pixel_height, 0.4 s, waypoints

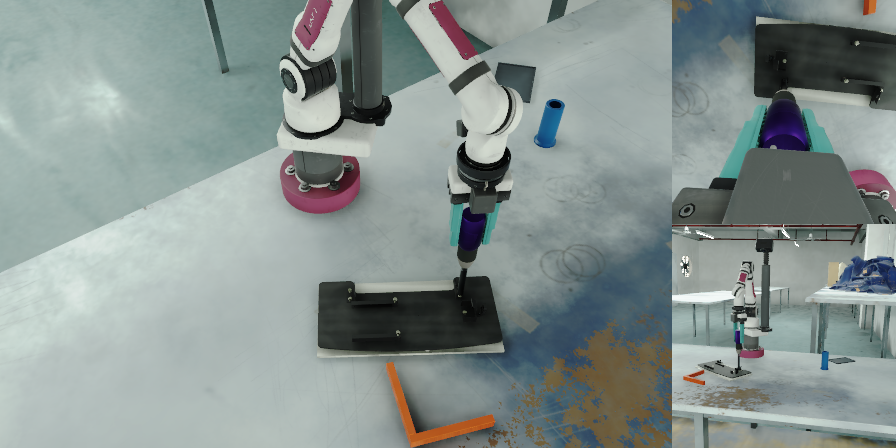R 167 676 544, 1 100 0, -100 1 -1, 37. Camera 857, -5 76 65, 100 6 0

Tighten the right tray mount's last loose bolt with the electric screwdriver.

R469236179499499500463
